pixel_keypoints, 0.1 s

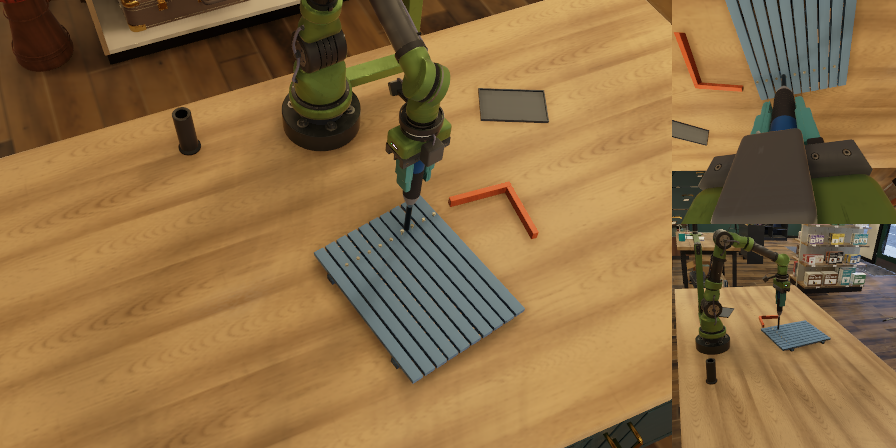R 133 -81 1238, 1 58 81, -84 45 -31, 32. Camera 1171, -1 -57 -82

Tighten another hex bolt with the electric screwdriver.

R582355499580424495571431503
